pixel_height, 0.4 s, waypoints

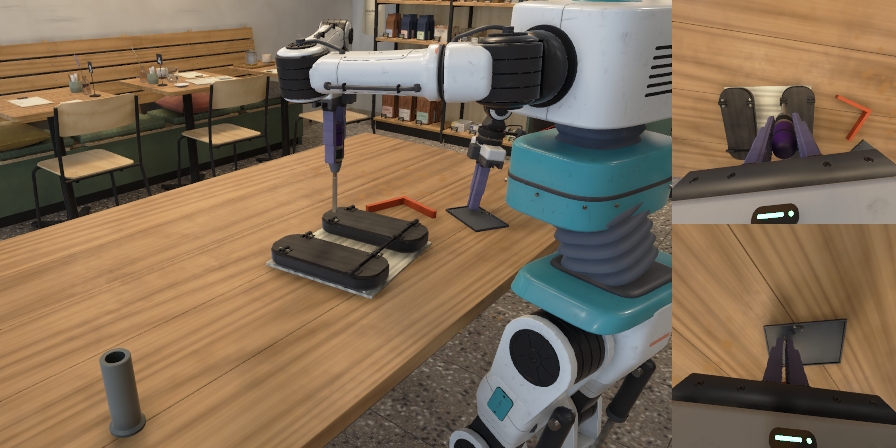R 365 539 1368, -14 99 -2, 10 0 -99, 6. L -3 361 1209, -1 100 0, 43 0 90, 32. Base. Camera 565, 0 40 92, 100 0 0

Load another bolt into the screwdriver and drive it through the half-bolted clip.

R471203026501466500494 L334154205500500500468 B500500500
